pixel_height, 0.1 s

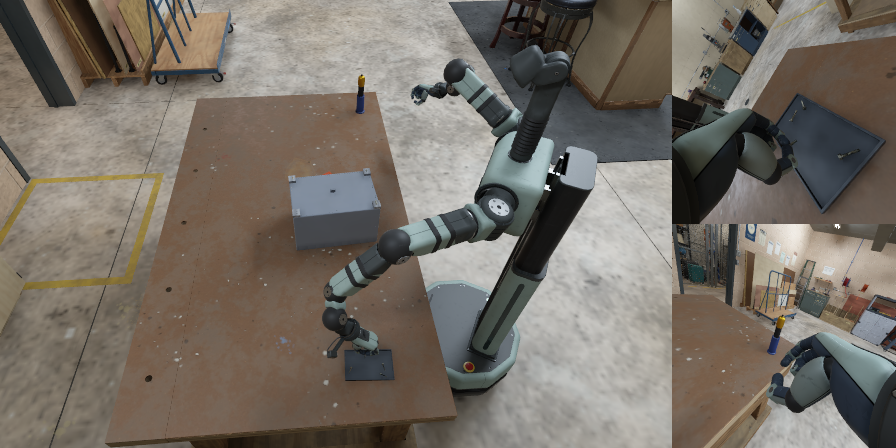R 334 1003 1608, -59 81 -1, -30 -20 93, 5, tips 14 26 91, 15 52 92, 5 36 62, -8 34 55. L 92 1221 558, 0 100 0, -99 0 12, 0, tips 14 -34 90, 16 -44 91, 5 -37 58, -9 -35 51. Base. Camera 1251, 0 75 67, 100 0 0

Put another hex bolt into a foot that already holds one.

R412100249500500500499t500500500m500500500r500500499 L366351056503512502501t500499499i500501499m500500500r500500499 B500500500
